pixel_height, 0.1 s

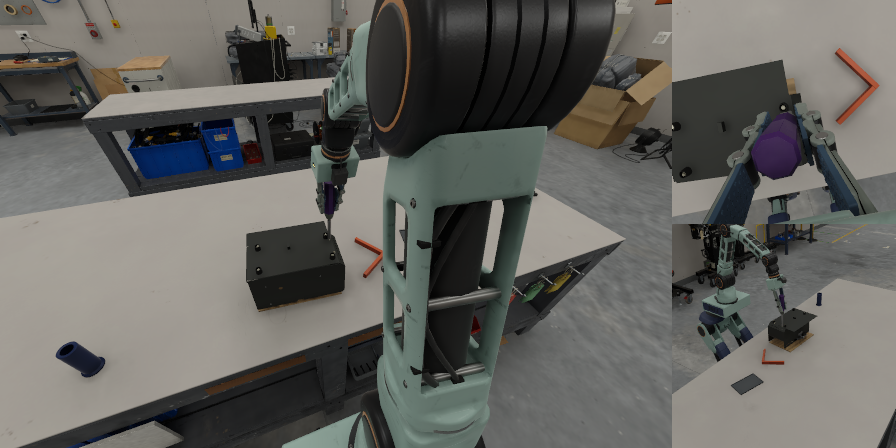R -20 407 563, -10 96 26, 95 1 32, 27. Base. Camera 691, 0 65 76, 100 0 0

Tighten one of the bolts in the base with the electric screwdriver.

R328202290499500499473
